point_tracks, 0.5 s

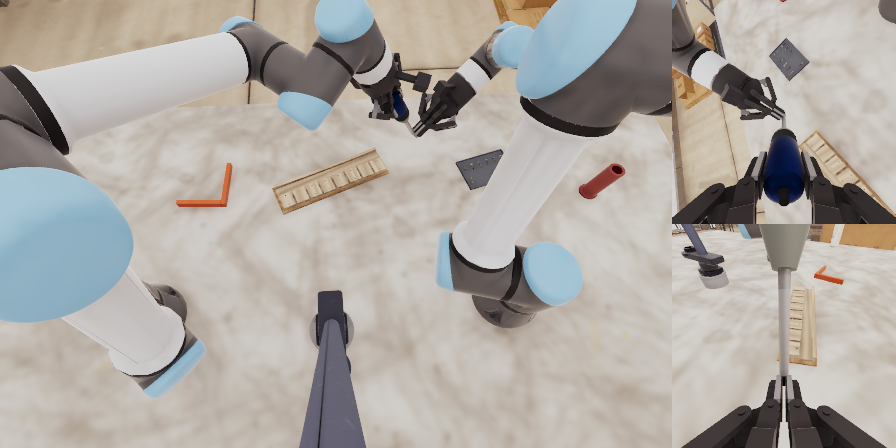R 224 -253 910, -66 65 39, -55 -76 34, 2. L 123 -261 735, 41 11 91, -28 96 1, 36. Camera 841, 0 -41 -91
0: (455.9, 91.2, 0.864)
1: (422.6, 130.1, 0.907)
2: (417.2, 124.5, 0.914)
10: (375.4, 72.1, 0.627)
11: (388.7, 113.5, 0.735)
12: (396.1, 88.1, 0.735)

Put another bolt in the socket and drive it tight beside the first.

0: (455.8, 91.0, 0.863)
1: (422.2, 129.7, 0.905)
2: (417.2, 124.4, 0.912)
10: (374.4, 71.6, 0.624)
11: (388.6, 110.8, 0.733)
12: (394.8, 89.8, 0.733)
